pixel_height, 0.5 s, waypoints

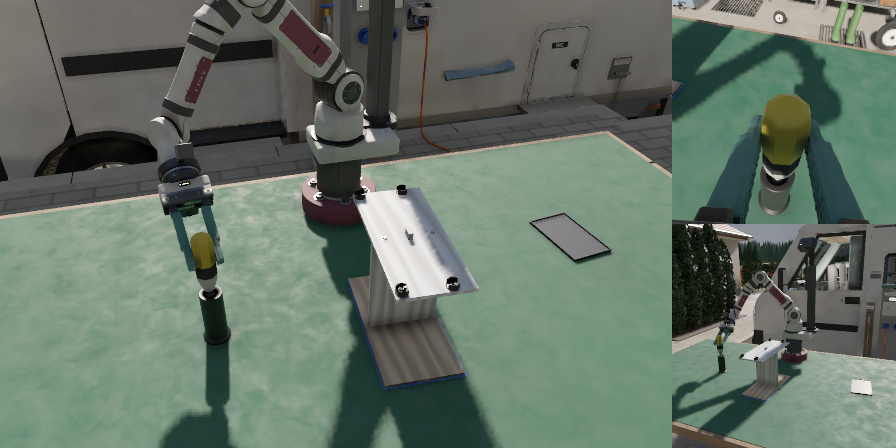R -206 569 703, 34 51 -79, -92 0 -39, 33. Camera 745, 0 58 81, 100 0 0

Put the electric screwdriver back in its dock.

R206267158500500500467
